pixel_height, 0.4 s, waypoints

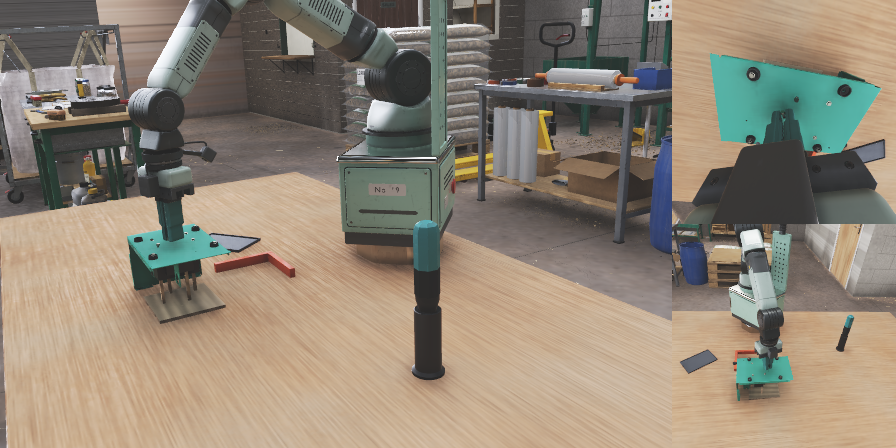R -315 333 1104, 0 100 0, -76 0 65, 6. Camera 479, -2 29 96, 100 5 0

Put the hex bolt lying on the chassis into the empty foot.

R174232146500464500507
